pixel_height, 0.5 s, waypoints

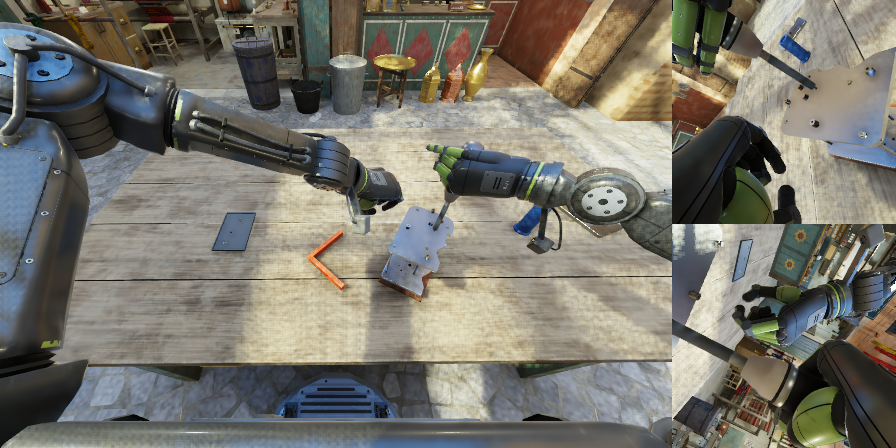R 215 287 391, -16 28 95, -98 2 -17, 0, tips 15 43 122, 21 49 125, 4 44 121, -12 47 122, -27 89 109. L 96 403 376, 3 96 27, -95 12 -30, 4, tips 17 -33 107, 18 -61 108, 7 -43 74, -10 -40 66, -21 -39 60. Base. Head 0 50. Camera 580, 0 77 64, 100 0 0

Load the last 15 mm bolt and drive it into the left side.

R443167293500500499500t507522491i497473484m500499499r500500500l500500500 L377210177t500500500i500500500m500500500r500500499l500500500 B500500500
